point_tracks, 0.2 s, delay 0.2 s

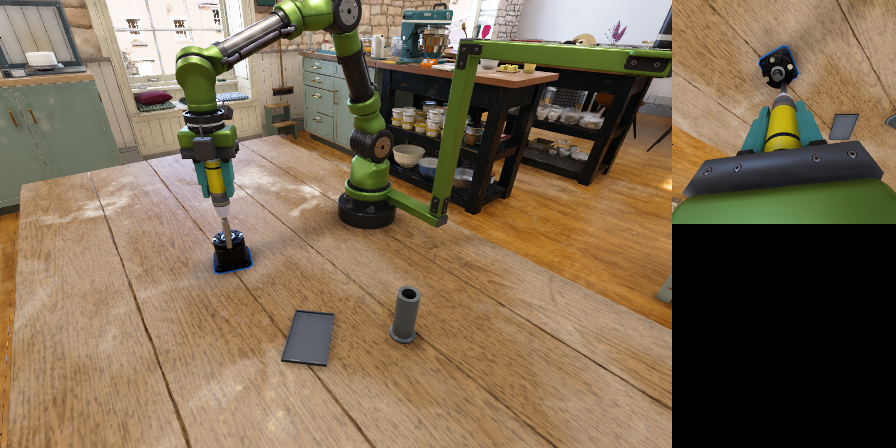R -235 -69 670, -1 86 52, 100 -3 6, 34. Camera 494, 1 -85 -52
0: (206.2, 128.7, 0.608)
1: (203.8, 189.0, 0.668)
2: (231.5, 188.4, 0.672)

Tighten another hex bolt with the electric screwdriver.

0: (206.8, 130.9, 0.611)
1: (212.6, 190.5, 0.672)
2: (222.9, 190.3, 0.673)
